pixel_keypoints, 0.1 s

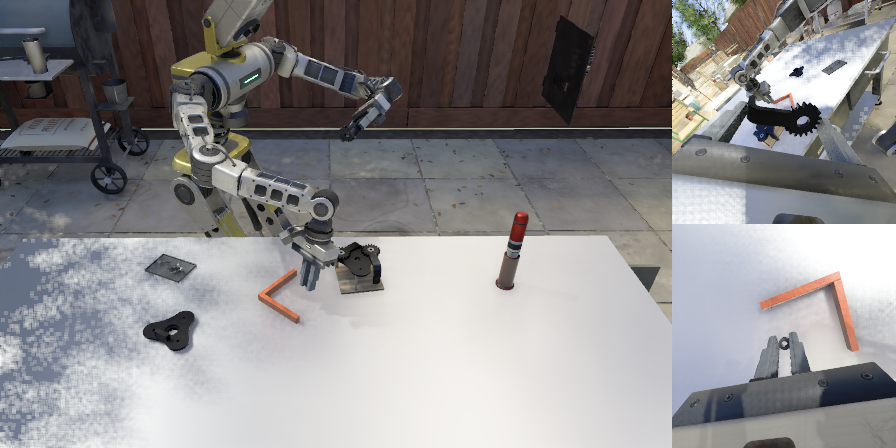R -68 143 1273, -20 89 40, -69 -42 60, 15. L 49 -263 1486, -55 68 -49, -50 20 84, 98. Base. Camera 1685, 1 -82 -58

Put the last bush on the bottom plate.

R472525494466593498460587491 L537326492504371491523352495 B500500538
